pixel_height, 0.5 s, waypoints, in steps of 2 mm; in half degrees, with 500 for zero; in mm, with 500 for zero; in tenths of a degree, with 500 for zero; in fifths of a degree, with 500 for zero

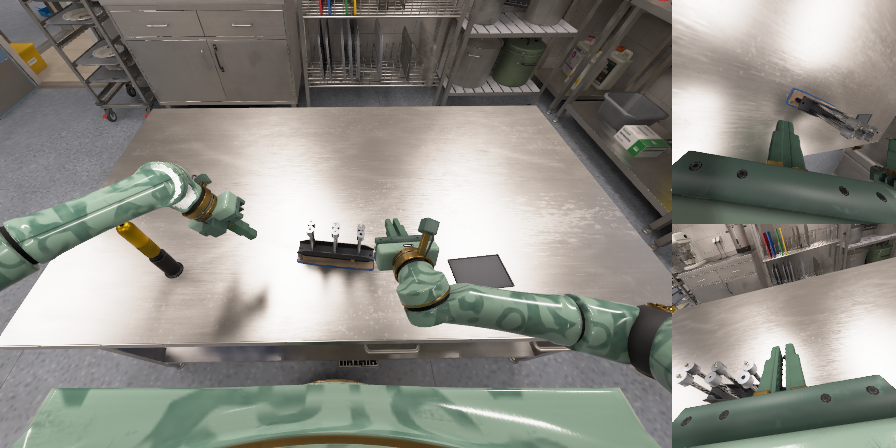R 125 481 335, -8 38 92, 100 1 8, 6. L -203 528 343, 50 86 5, 86 -50 9, 0. Base. Head 0 55. Camera 1430, 0 82 57, 100 0 0

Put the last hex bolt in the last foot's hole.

R342224477535495507494 L249232451500500500501 B500500500
